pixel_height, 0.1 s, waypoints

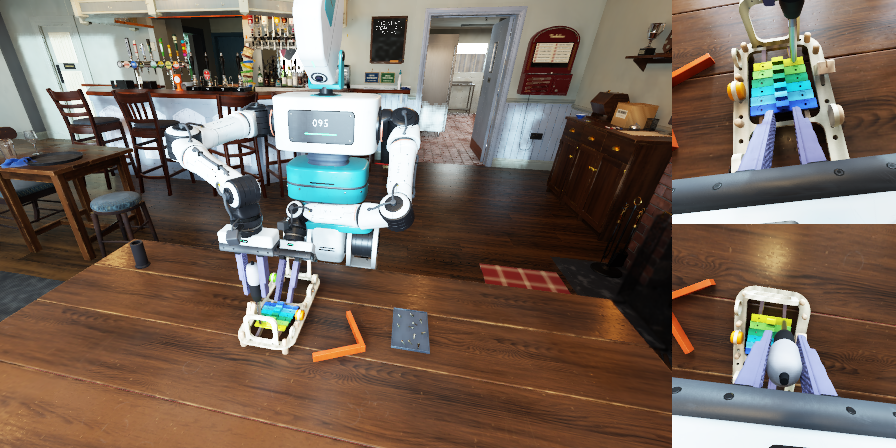R -193 499 634, 1 100 1, -98 1 21, 34. L -146 600 727, -13 76 -63, -98 0 21, 25. Base. Camera 644, 0 45 89, 100 -1 0

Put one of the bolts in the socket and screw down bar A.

R256290140500500501490 L283297044500500500500 B500500500
